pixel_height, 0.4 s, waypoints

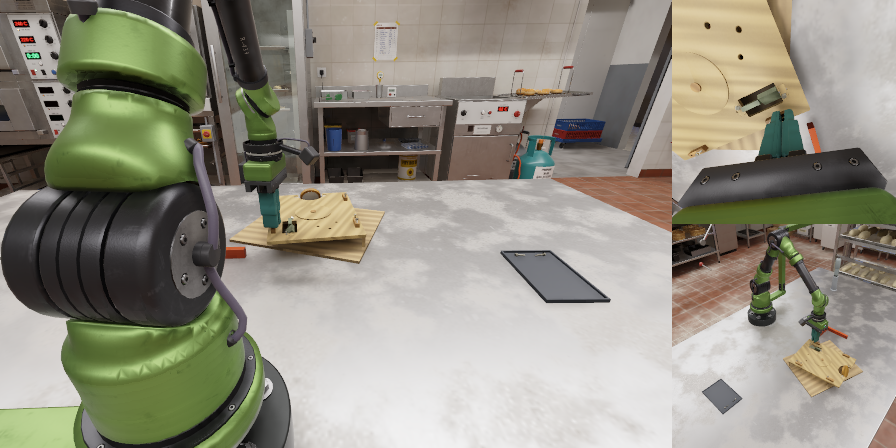R -129 251 556, 0 100 1, -12 1 -99, 5. Camera 314, -1 43 90, 100 1 0

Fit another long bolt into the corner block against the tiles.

R271219062499604500501
